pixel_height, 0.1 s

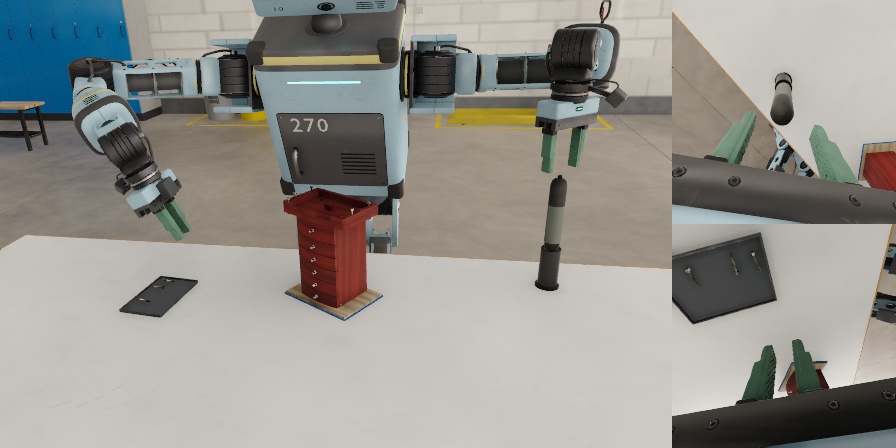R -343 444 1058, 42 91 2, 25 -14 96, 20. L 418 311 1007, 0 100 0, -88 -1 -48, 62. Base. Camera 575, -1 38 92, 100 4 0

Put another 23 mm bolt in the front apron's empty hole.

R169242099495499481500 L560163263500500500500 B500500500
